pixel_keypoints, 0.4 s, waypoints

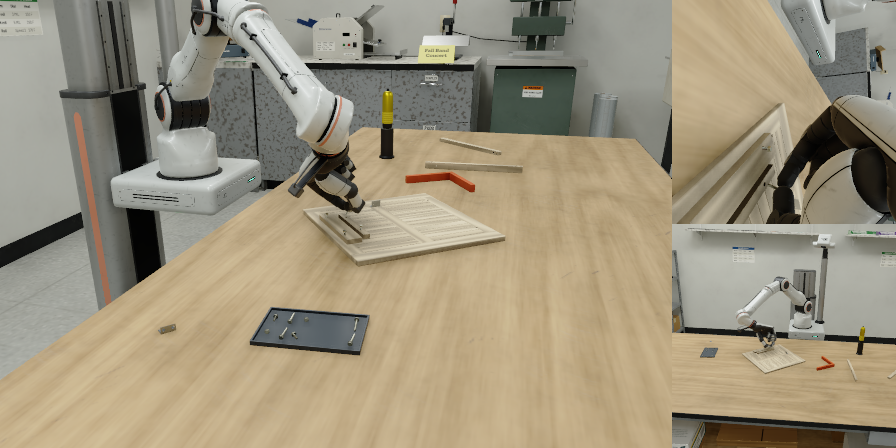R 30 -33 1162, 54 60 59, -58 -25 78, 0, tips 24 55 154, 26 76 157, 9 62 97, -14 58 86, -30 57 78. Base. Camera 1167, -1 -94 -34

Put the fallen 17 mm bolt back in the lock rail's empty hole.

R481421502517481499509476504t500502499i500499499m500500500r500500500l500500501 B500500500
